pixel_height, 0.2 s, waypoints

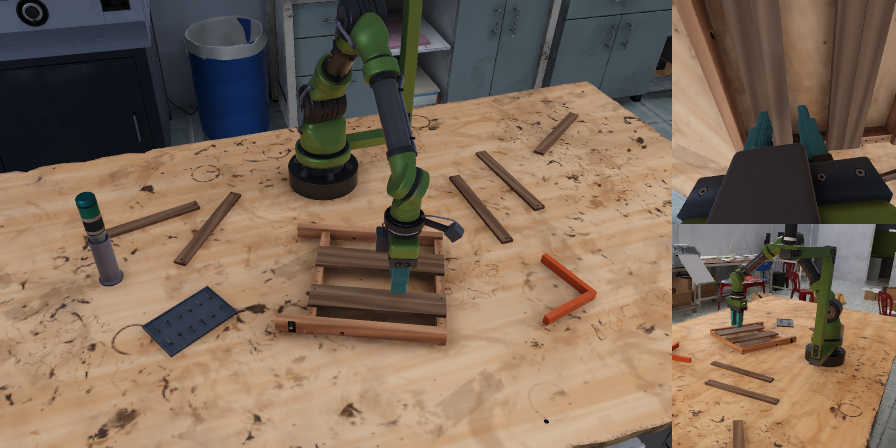R 116 787 795, 0 100 1, 3 0 100, 33. Camera 857, 0 64 77, 100 0 0

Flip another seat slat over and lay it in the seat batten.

R372271076500486500515
